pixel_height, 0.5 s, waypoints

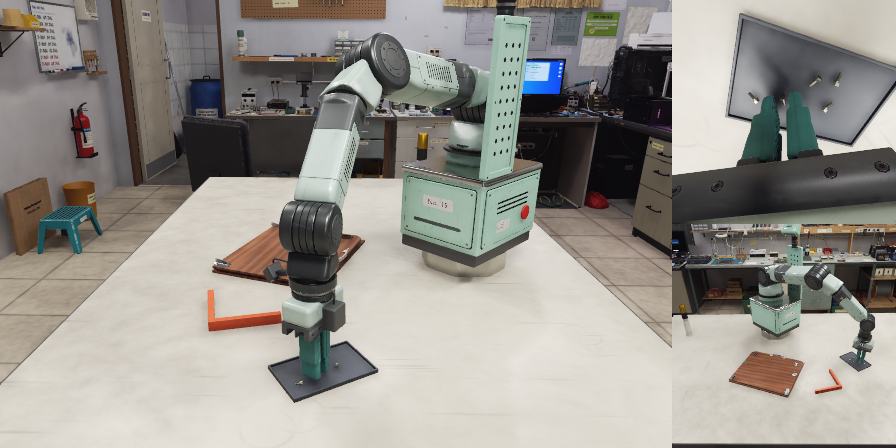R -28 462 667, 2 100 -1, 53 0 85, 12. Camera 487, 0 33 94, 100 -1 0

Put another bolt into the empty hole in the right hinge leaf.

R311343062480500468500
